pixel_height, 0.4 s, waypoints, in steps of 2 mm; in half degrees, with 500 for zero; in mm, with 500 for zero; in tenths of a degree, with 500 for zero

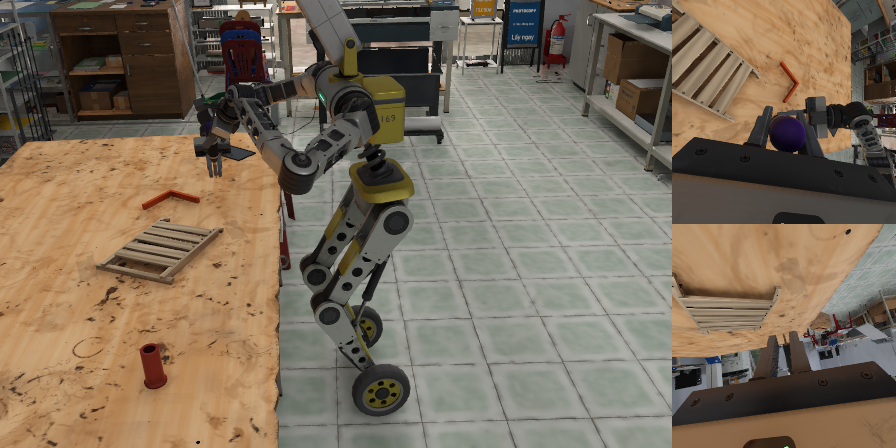R -387 751 1758, 16 62 -77, 98 0 20, 16. L -374 604 1660, -57 70 43, 8 -48 87, 32. Base. Camera 1664, -1 47 88, 100 2 0

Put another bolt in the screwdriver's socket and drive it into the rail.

R214165457509516484501 L205139530498498499469 B500500500
